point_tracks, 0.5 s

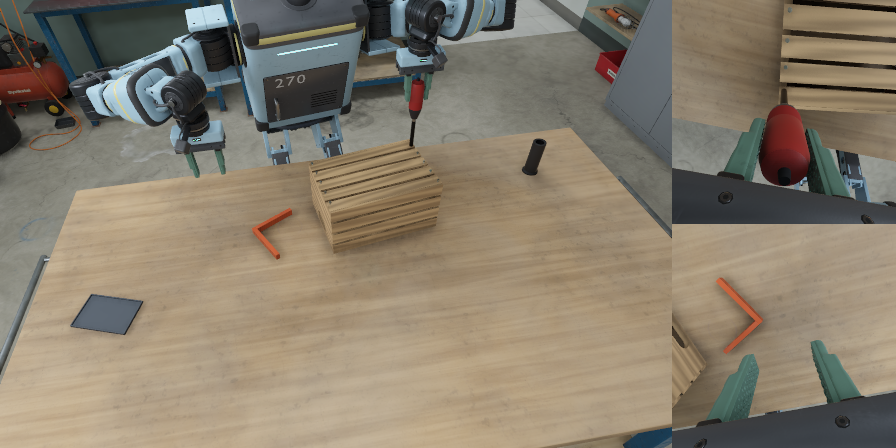R -307 -131 1056, 4 68 73, -99 14 -7, 52. L 212 -339 1141, 4 68 73, -99 13 -7, 37. Base. Camera 931, -4 -68 -73
0: (194.9, 127.5, 0.968)
1: (223.4, 167.2, 1.058)
2: (193.6, 171.0, 1.053)
10: (420.3, 49.4, 1.054)
11: (404.9, 95.2, 1.139)
12: (426.1, 92.8, 1.143)
base: (0.000, 0.000, 0.000)

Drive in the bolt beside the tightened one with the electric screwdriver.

0: (195.0, 127.6, 0.968)
1: (223.5, 167.4, 1.058)
2: (193.7, 171.1, 1.053)
10: (420.4, 50.7, 1.056)
11: (406.9, 96.1, 1.141)
12: (424.3, 94.2, 1.145)
